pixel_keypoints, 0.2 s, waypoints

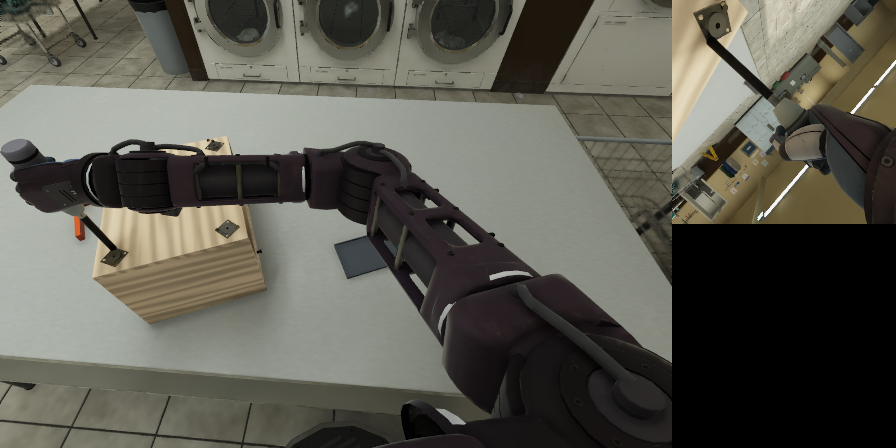R -395 -75 443, -65 -52 55, -74 60 -30, 0, tips 30 53 86, 17 30 59, 5 29 59, -7 25 54, -19 25 54. Base. Head -26 51. Camera 632, 0 -62 -78

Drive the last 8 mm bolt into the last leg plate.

R236487508227416507214427508t499502499i501509486m500509492r499511492l500508486 B500500500 E501500
